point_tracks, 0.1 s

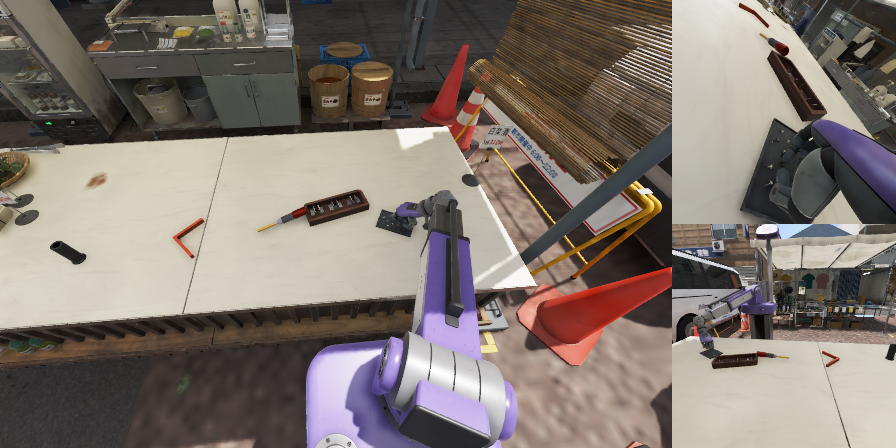R 268 6 1075, 0 59 81, -85 -43 32, 0, tips 17 36 104, 19 60 104, 6 36 87, -9 32 78, -18 33 70. Base. Head -5 54. Camera 1653, 0 -59 -81
0: (406.4, 205.9, 0.978)
1: (402.3, 225.5, 1.072)
2: (397.9, 223.4, 1.078)
3: (0.017, 0.036, 0.104)
4: (0.019, 0.060, 0.104)
5: (0.006, 0.036, 0.087)
6: (-0.009, 0.032, 0.078)
7: (-0.018, 0.033, 0.070)
base: (0.000, 0.000, 0.000)
head: (-0.088, 0.942)

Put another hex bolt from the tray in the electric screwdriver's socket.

0: (407.0, 206.3, 0.984)
1: (402.8, 225.8, 1.078)
2: (398.1, 224.2, 1.083)
3: (0.017, 0.036, 0.105)
4: (0.019, 0.059, 0.105)
6: (-0.009, 0.031, 0.077)
